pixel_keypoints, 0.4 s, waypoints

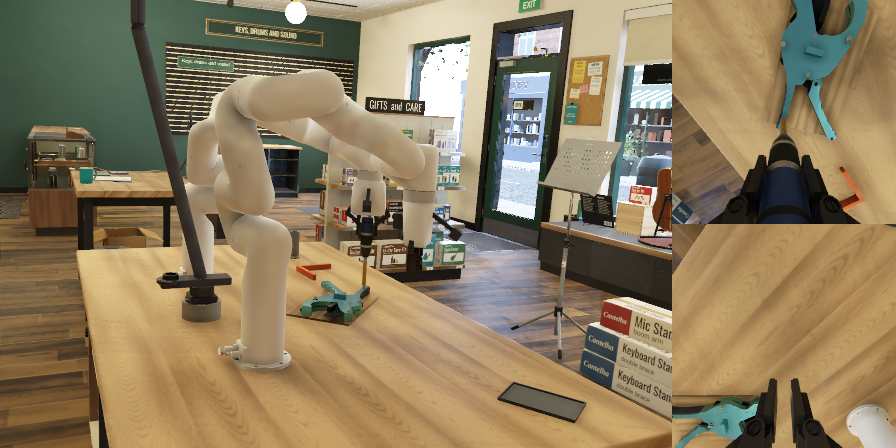R 187 94 1471, -5 98 17, -34 14 -93, 14. L 91 18 1833, -5 99 15, -99 -7 9, 34. Camera 1293, 6 -98 -17

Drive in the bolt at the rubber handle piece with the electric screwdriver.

R580483500 L532451500523511500537512501
